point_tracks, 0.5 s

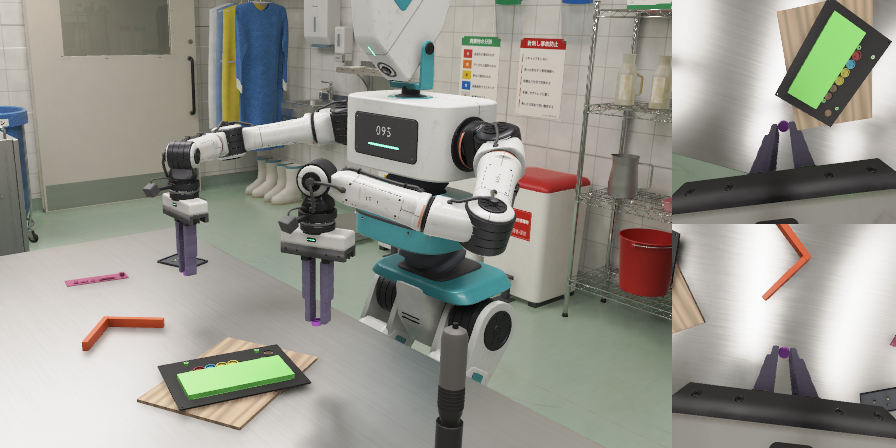R -336 100 1645, -1 96 27, -63 -21 75, 20. L -33 168 1341, 0 96 27, -89 -12 43, 20. Base. Camera 1400, 1 -96 -27
0: (184.4, 215.9, 1.613)
1: (190.9, 269.4, 1.630)
2: (182.6, 264.9, 1.660)
10: (316.8, 252.1, 1.309)
11: (307.6, 312.0, 1.350)
12: (326.6, 315.8, 1.332)
base: (0.000, 0.000, 0.000)

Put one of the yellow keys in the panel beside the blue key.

0: (184.4, 215.9, 1.613)
1: (190.3, 269.1, 1.632)
2: (183.3, 265.2, 1.657)
10: (262.5, 259.0, 1.325)
11: (254.1, 320.3, 1.355)
12: (272.3, 319.6, 1.359)
